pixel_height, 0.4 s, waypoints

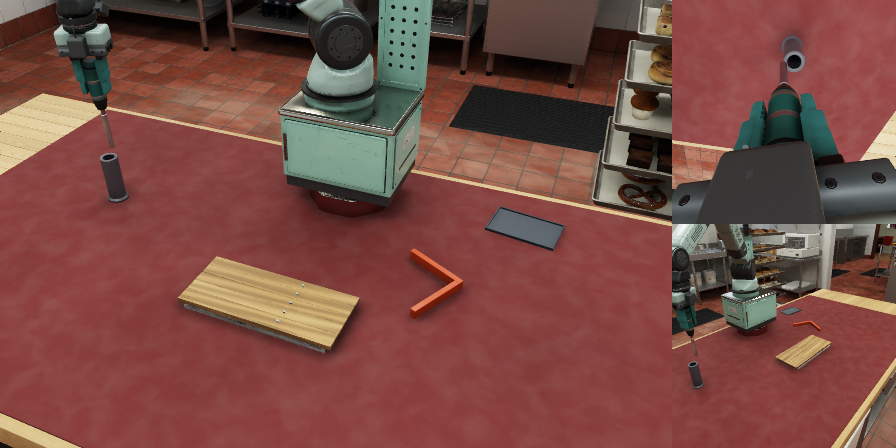R -500 527 1223, 1 100 2, -100 1 1, 32. Camera 811, 0 59 81, 100 1 0

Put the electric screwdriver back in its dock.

R090086276499504501468
